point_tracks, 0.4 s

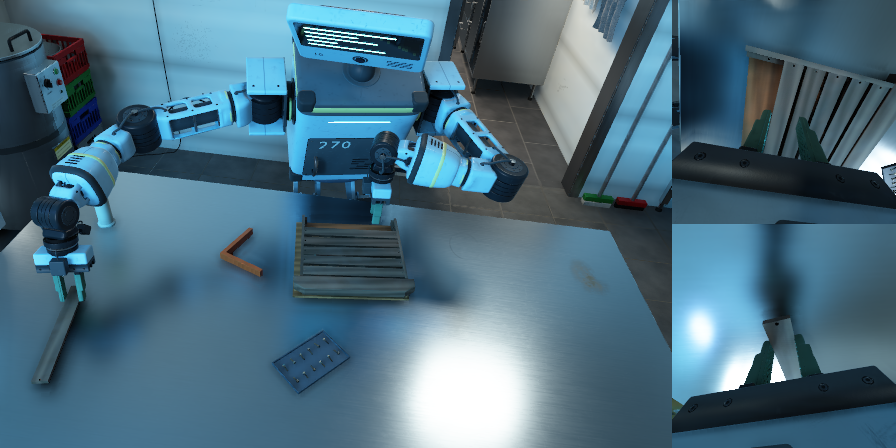R -618 167 1165, -4 91 41, 99 -1 12, 30. L 109 -26 1374, -7 78 62, 3 62 -78, 36. Base. Camera 937, 7 -78 -63
0: (62.1, 248.5, 1.116)
1: (60.3, 294.5, 1.161)
2: (83.0, 293.8, 1.168)
10: (379.8, 177.1, 1.300)
11: (375.2, 219.8, 1.352)
12: (373.4, 207.4, 1.396)
base: (0.000, 0.000, 0.000)

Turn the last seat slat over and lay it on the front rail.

0: (76.7, 240.0, 1.083)
1: (85.3, 288.3, 1.130)
2: (101.1, 285.9, 1.133)
10: (379.8, 177.1, 1.300)
11: (375.3, 219.8, 1.352)
12: (373.4, 207.4, 1.396)
